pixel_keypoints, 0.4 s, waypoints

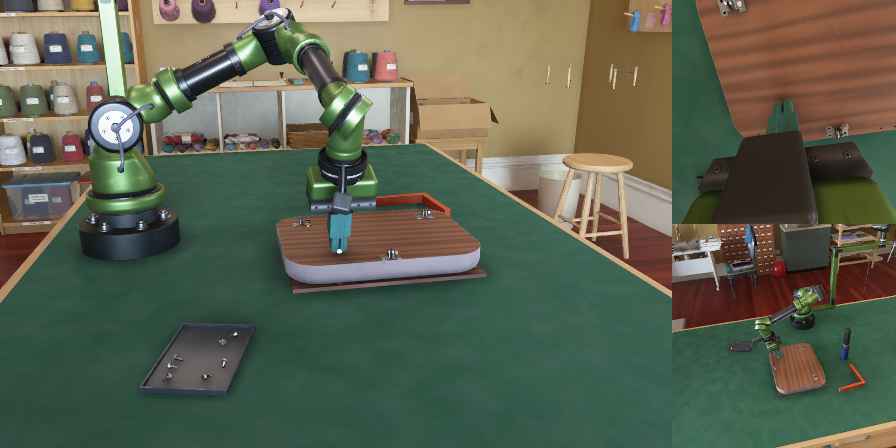R 3 26 933, -5 80 60, 98 -7 16, 2. Camera 375, -1 -95 -32

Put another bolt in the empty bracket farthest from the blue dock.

R505425500490524499512522501
